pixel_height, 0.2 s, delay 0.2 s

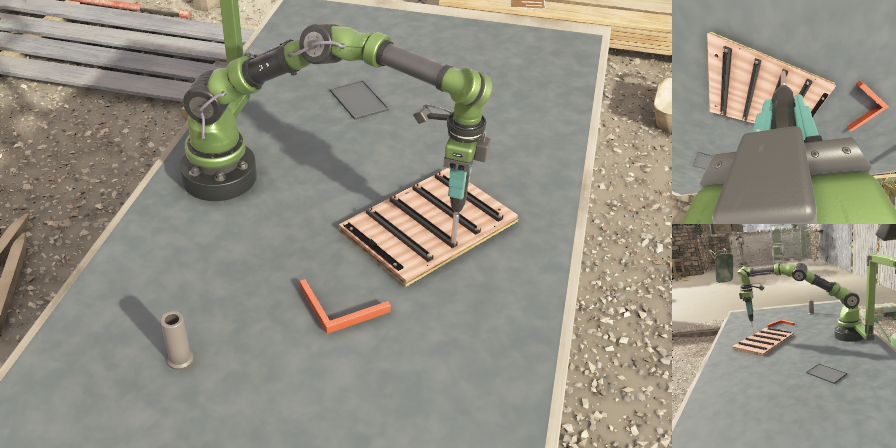R 217 1026 1270, -1 100 1, -36 1 -93, 30. Camera 1203, -1 66 75, 100 2 0

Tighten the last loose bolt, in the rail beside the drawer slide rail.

R459186176500500500471
